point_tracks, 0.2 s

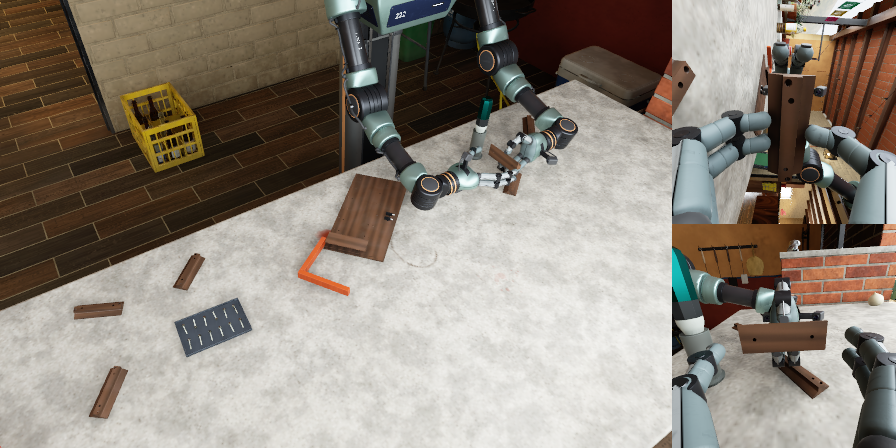R 430 -166 1403, 85 -37 37, 53 60 -60, 118, tips 0 -68 146, 12 67 147, -12 67 147. L 461 -176 1419, -85 38 -38, 0 -71 -71, 30, tips 0 27 130, 12 -19 131, -12 -19 131. Base. Camera 964, 0 -71 -70
0: (459.4, 176.7, 1.358)
1: (475.5, 148.9, 1.445)
2: (511.5, 175.6, 1.361)
3: (0.000, -0.068, 0.146)
4: (0.012, 0.067, 0.147)
5: (-0.012, 0.067, 0.147)
10: (533.1, 145.1, 1.464)
11: (504.6, 151.9, 1.401)
12: (500.5, 166.2, 1.436)
13: (0.000, 0.027, 0.130)
14: (0.012, -0.019, 0.131)
15: (-0.012, -0.019, 0.131)
base: (0.000, 0.000, 0.000)

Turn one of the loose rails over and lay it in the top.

0: (465.2, 174.1, 1.367)
1: (481.2, 146.7, 1.453)
2: (517.1, 173.3, 1.369)
10: (533.2, 145.1, 1.464)
11: (504.1, 153.9, 1.407)
12: (501.2, 164.1, 1.431)
13: (0.000, 0.017, 0.125)
14: (0.012, -0.011, 0.127)
15: (-0.012, -0.011, 0.127)
